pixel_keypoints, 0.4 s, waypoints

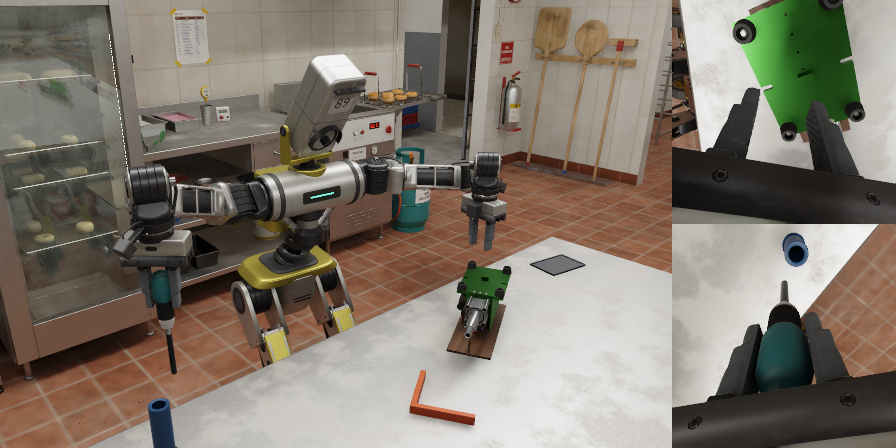R -299 131 1018, 1 93 37, -100 0 3, 34. L 375 48 1527, 0 94 35, 56 29 -78, 40. Base. Camera 798, -1 -94 -35

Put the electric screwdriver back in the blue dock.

R301539484323635483298634484 L646461500 B500500500
